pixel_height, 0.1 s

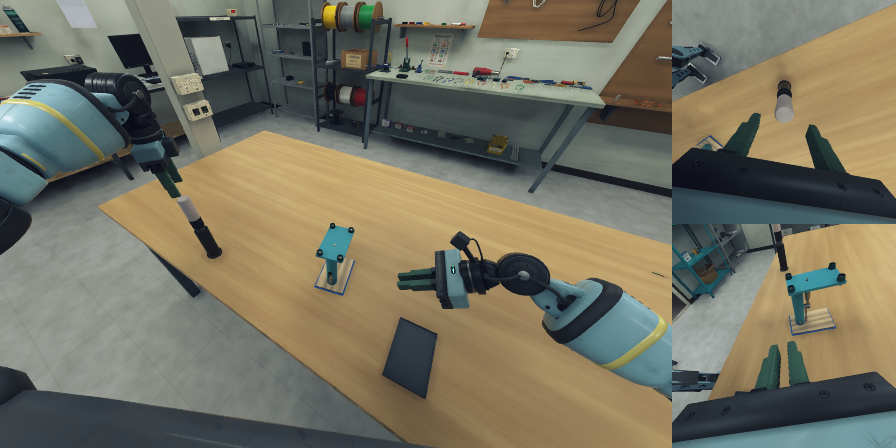R 153 441 276, -82 52 24, 28 0 96, 12. L -413 324 485, 1 100 1, -40 0 92, 64. Base. Camera 600, 0 69 72, 100 0 0

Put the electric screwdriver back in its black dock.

done
